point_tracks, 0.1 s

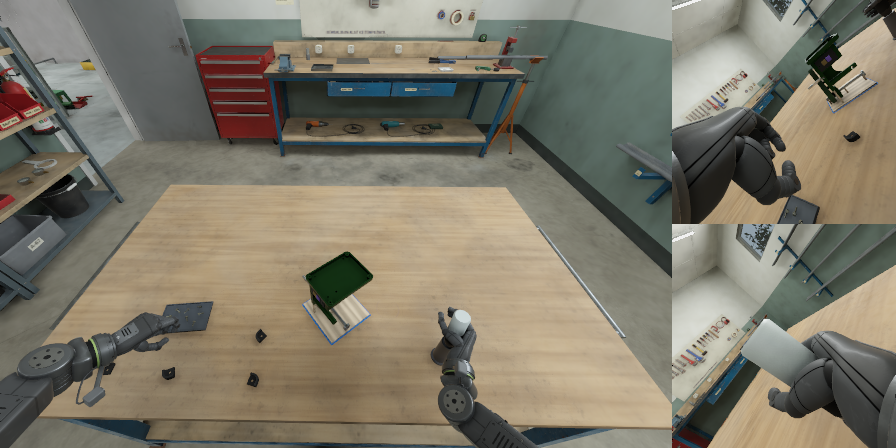R 277 227 665, -35 -64 68, 94 -21 28, 18, tips 13 27 102, 17 56 104, 4 60 104, -10 63 102, -23 72 91. L -391 265 628, 27 43 86, -59 78 -21, 6, tips 15 -26 91, 15 -53 92, 5 -37 63, -8 -34 55, -18 -33 50. Base. Camera 791, 0 -72 -69
0: (479.0, 360.3, 0.583)
1: (438.6, 315.1, 0.660)
2: (451.0, 310.5, 0.670)
3: (0.013, 0.027, 0.102)
4: (0.017, 0.056, 0.104)
5: (0.004, 0.060, 0.104)
6: (-0.010, 0.063, 0.102)
7: (-0.023, 0.072, 0.091)
10: (122.7, 329.8, 0.525)
11: (167.2, 338.8, 0.625)
12: (175.1, 329.3, 0.631)
13: (0.015, -0.026, 0.091)
14: (0.015, -0.053, 0.092)
15: (0.005, -0.037, 0.063)
16: (-0.008, -0.034, 0.055)
17: (-0.018, -0.033, 0.050)
base: (0.000, 0.000, 0.000)

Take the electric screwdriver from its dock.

0: (477.9, 360.2, 0.584)
1: (440.8, 313.7, 0.663)
2: (447.3, 311.4, 0.668)
3: (0.016, 0.054, 0.089)
4: (0.017, 0.042, 0.099)
5: (0.004, 0.052, 0.101)
6: (-0.010, 0.057, 0.102)
7: (-0.023, 0.069, 0.092)
10: (122.6, 329.8, 0.525)
11: (167.1, 338.9, 0.625)
12: (175.1, 329.2, 0.631)
14: (0.015, -0.053, 0.091)
17: (-0.018, -0.033, 0.049)
